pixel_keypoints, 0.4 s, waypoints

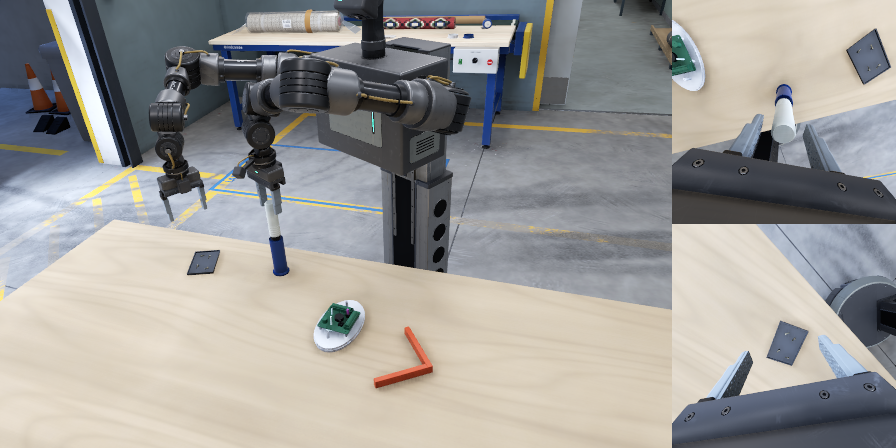R -438 -39 1493, 8 85 52, 82 -35 46, 92. L -174 -50 1346, 8 85 52, -64 -36 68, 56. Base. Camera 865, -7 -85 -52

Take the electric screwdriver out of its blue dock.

R342424500 L430434519429487518444501519 B500500500
